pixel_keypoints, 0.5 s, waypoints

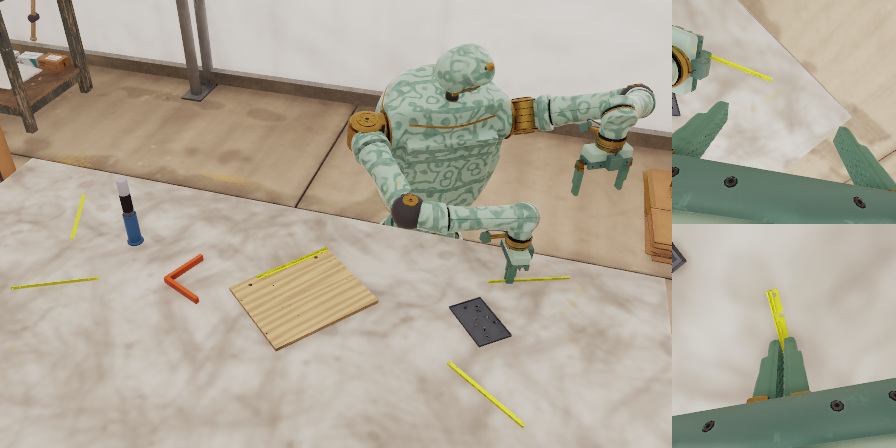R 474 147 1805, -1 79 62, -7 -62 78, 3. L 664 -94 1676, 1 79 61, 98 -14 16, 110. Base. Camera 1240, 0 -79 -61

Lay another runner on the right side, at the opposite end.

R681508484674566482671554486 L769383500
